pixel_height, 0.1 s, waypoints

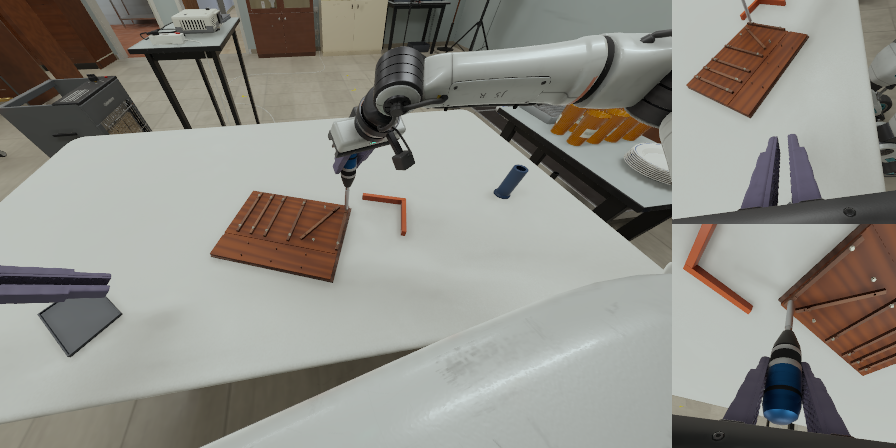R 25 325 457, -22 84 50, -91 0 -41, 38. L -401 357 164, 59 74 33, 41 8 -91, 12. Base. Head -20 50. Camera 492, 0 77 64, 100 0 0

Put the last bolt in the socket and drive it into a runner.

R346165165500500500490 L098284134500500499500 B500500500 E501501
